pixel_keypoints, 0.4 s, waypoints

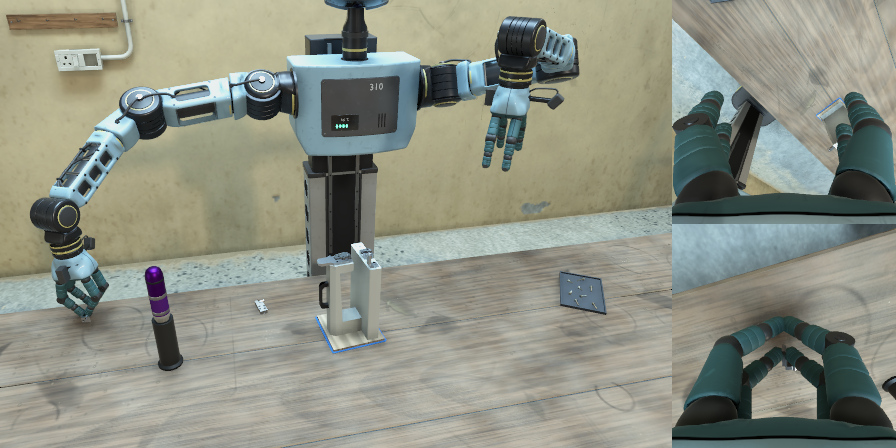R -540 178 1116, 8 89 45, 100 -6 -5, 0, tips 19 -5 129, 19 5 130, -19 7 130, -19 -7 130. L 336 -143 1027, 0 89 46, -46 41 -79, 112, tips 19 66 131, 19 -66 131, -19 -66 131, -19 66 131. Base. Camera 709, 0 -89 -46

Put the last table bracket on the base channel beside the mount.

R253545493283611491289611482t500518489i500472480m500469479r500531479 L674303500 B500500500
